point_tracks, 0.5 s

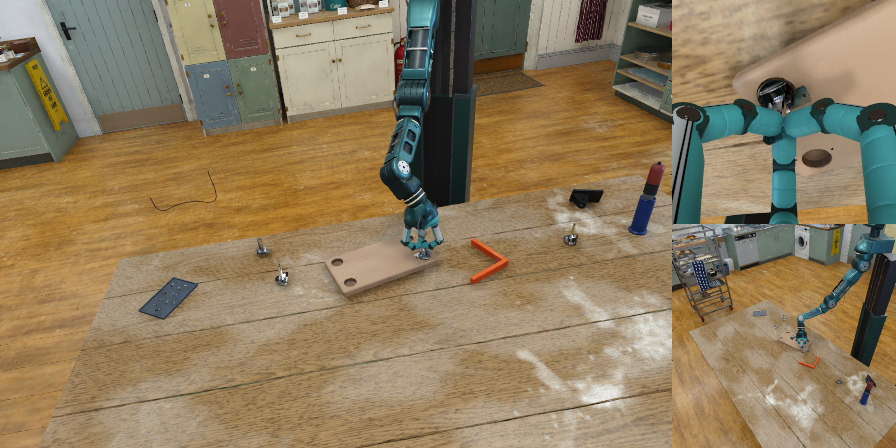R 246 65 1303, 14 79 60, -81 -26 53, 1, tips 0 -10 137, 8 5 136, -7 4 137. Base. Camera 870, -11 -82 -56
0: (419.7, 212.0, 1.231)
1: (424.3, 246.7, 1.298)
2: (417.5, 244.5, 1.309)
3: (0.000, -0.010, 0.137)
4: (0.008, 0.005, 0.136)
5: (-0.007, 0.004, 0.137)
base: (0.000, 0.000, 0.000)

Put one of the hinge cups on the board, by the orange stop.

0: (419.7, 212.5, 1.232)
1: (424.9, 247.4, 1.297)
2: (417.0, 244.9, 1.311)
3: (0.000, -0.012, 0.137)
4: (0.010, 0.006, 0.136)
5: (-0.009, 0.005, 0.137)
